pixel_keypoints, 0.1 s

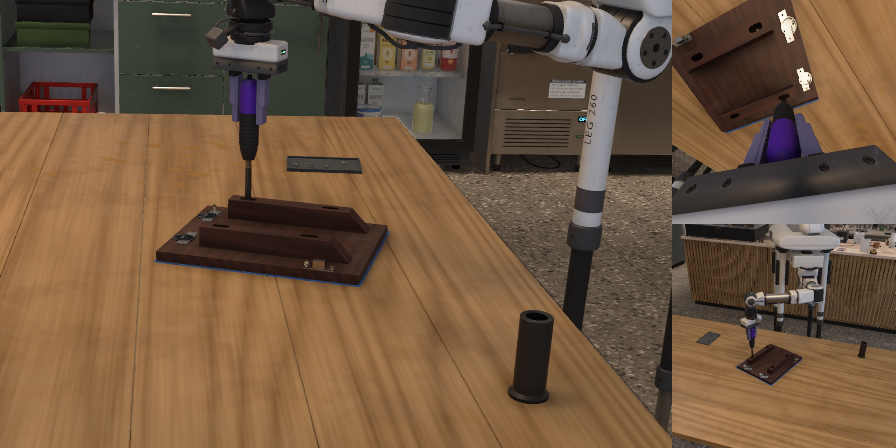R -139 -175 1795, -4 95 31, -93 -15 32, 31. Base. Camera 591, 5 -95 -31

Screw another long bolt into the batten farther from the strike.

R414233501419345504408343498
